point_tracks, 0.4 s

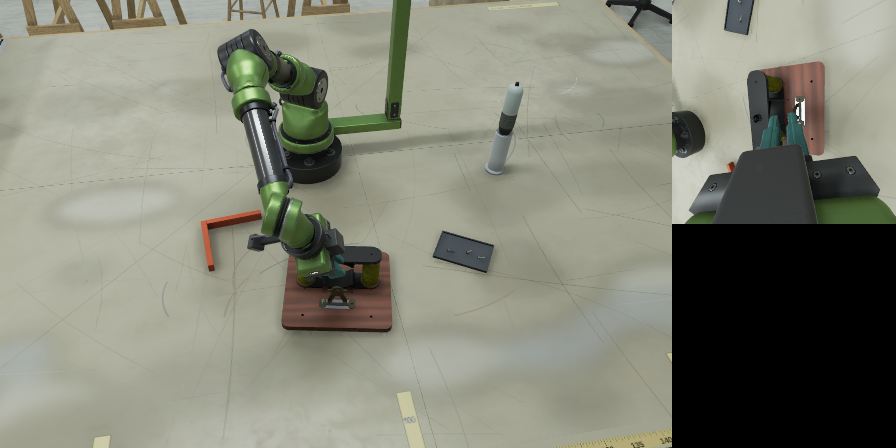R -2 75 985, 35 39 85, 10 89 -45, 13. Camera 1652, 0 -70 -72
0: (307.5, 240.9, 0.882)
1: (333.0, 256.8, 0.992)
2: (334.9, 274.2, 0.977)

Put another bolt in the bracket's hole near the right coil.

0: (338.9, 231.2, 0.895)
1: (369.2, 242.3, 1.001)
2: (363.8, 259.8, 0.995)
